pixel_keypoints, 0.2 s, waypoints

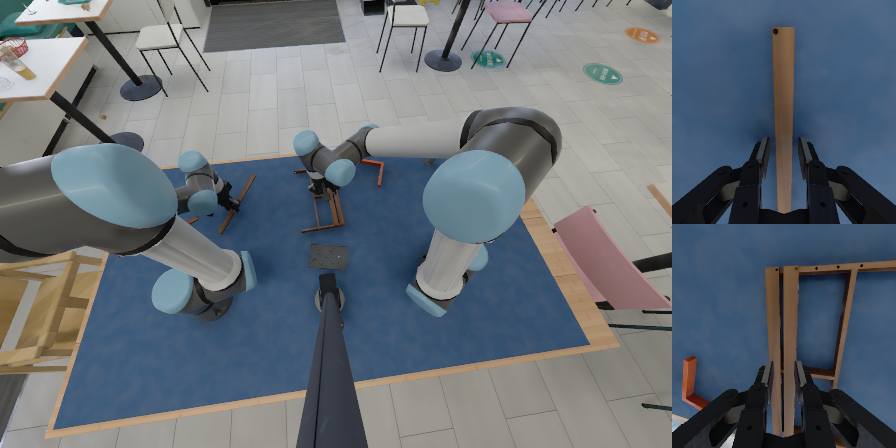R -25 -125 891, 22 39 90, -96 25 13, 24. L -438 -69 936, 0 43 90, -95 -28 14, 32. Camera 843, 0 -43 -90

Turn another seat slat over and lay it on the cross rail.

R484426500498449500488454500 L381450500391473499398476501
